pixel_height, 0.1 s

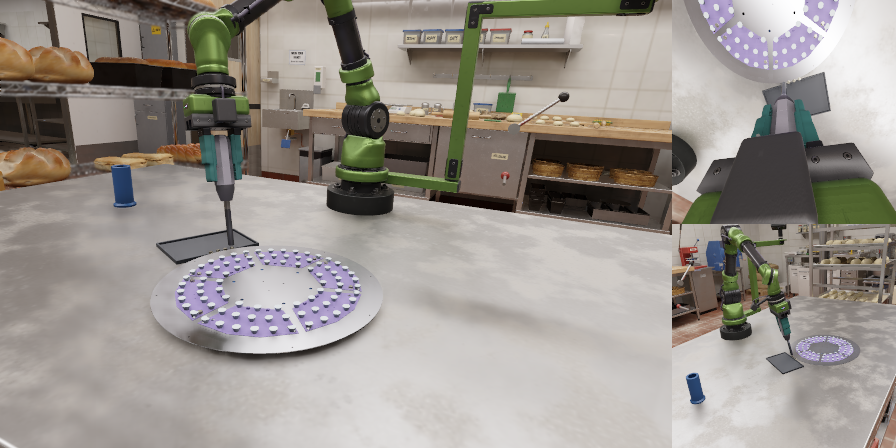R -180 131 655, 12 98 -18, -82 0 -57, 30. Camera 263, 2 30 95, 100 -5 0

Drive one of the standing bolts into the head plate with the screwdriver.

R223174130501499501470
